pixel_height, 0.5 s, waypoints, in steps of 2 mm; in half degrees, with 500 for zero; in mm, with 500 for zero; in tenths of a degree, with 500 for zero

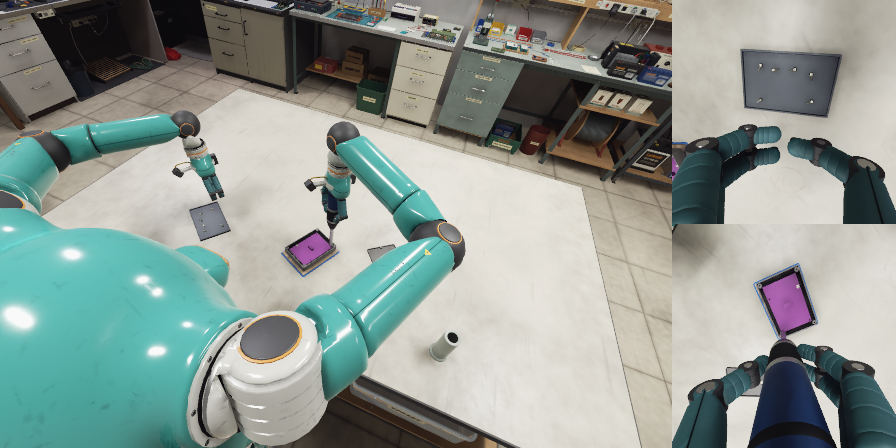R 42 591 568, -1 100 2, -38 -3 92, 27, tips 0 -23 144, 12 21 146, -12 21 146. L -326 679 704, 15 99 -7, -52 14 84, 6, tips 0 12 129, 12 -11 131, -12 -11 131. Base. Camera 1530, 6 74 66, 100 -8 0

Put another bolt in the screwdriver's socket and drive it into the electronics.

R333212470500500500485t500531485i500475490m500475489 L211197412512556514501t500501500i500500500m500500500 B500500500
